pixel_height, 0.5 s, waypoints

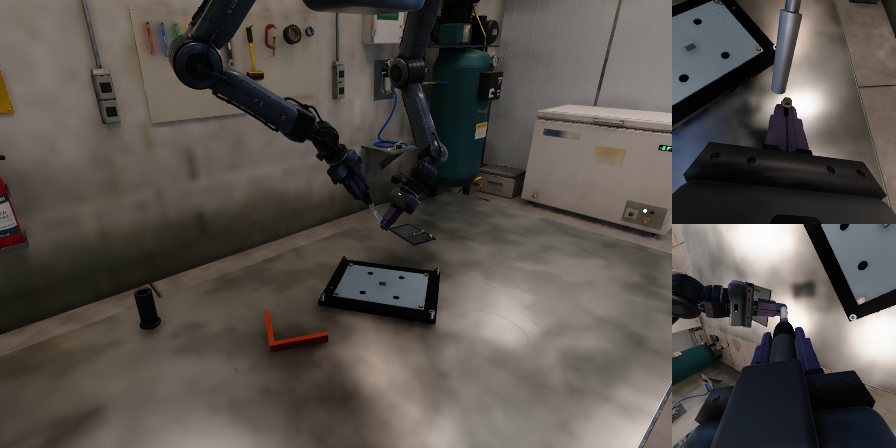R 70 380 1106, 51 83 24, -52 52 -68, 32. L 150 515 1159, -61 73 -29, -43 0 90, 5. Base. Camera 608, 0 40 92, 100 1 0

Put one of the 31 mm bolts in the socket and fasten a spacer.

R360190229500500500490 L386223102479515490495
